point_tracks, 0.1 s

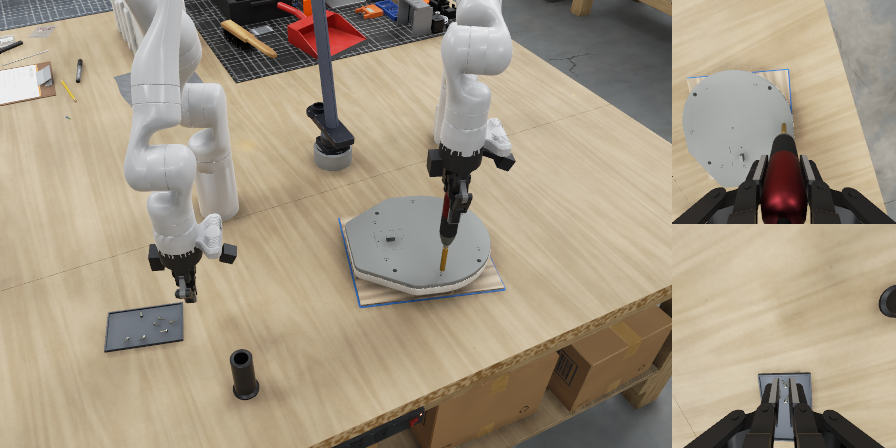R -274 124 1168, -3 68 74, 11 74 -67, 10. L 215 -34 1151, 1 74 67, 7 67 -74, 34. Camera 1741, 0 -74 -67
0: (178.9, 247.6, 1.079)
1: (189.1, 282.5, 1.178)
2: (188.3, 295.4, 1.157)
10: (459.5, 151.6, 1.071)
11: (454.5, 214.2, 1.132)
12: (448.5, 195.4, 1.171)

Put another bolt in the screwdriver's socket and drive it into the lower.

0: (165.9, 255.9, 1.085)
1: (167.7, 292.3, 1.178)
2: (165.4, 305.0, 1.157)
10: (459.7, 150.9, 1.070)
11: (453.8, 211.1, 1.136)
12: (449.3, 197.2, 1.165)
